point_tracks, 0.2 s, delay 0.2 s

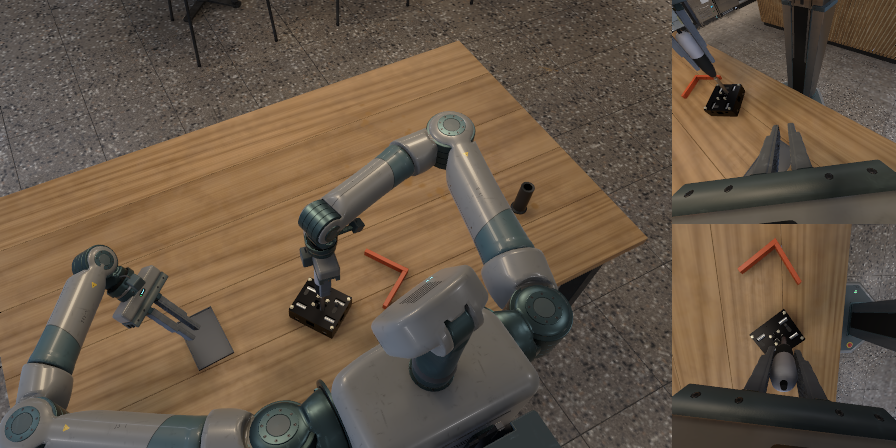R -32 141 1377, -1 56 83, 29 79 -54, 35. L -326 240 1312, 64 61 48, -32 77 -55, 15. Base. Camera 1403, 1 -56 -83
0: (320.5, 256.6, 1.278)
1: (318.1, 273.0, 1.392)
2: (324.6, 292.6, 1.362)
10: (147.7, 300.8, 1.255)
11: (186.3, 336.5, 1.302)
12: (193.5, 322.9, 1.321)
base: (0.000, 0.000, 0.000)

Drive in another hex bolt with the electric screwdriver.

0: (320.7, 257.6, 1.282)
1: (318.8, 275.9, 1.393)
2: (324.1, 291.9, 1.368)
10: (147.7, 300.6, 1.255)
11: (186.3, 336.4, 1.302)
12: (193.4, 322.8, 1.322)
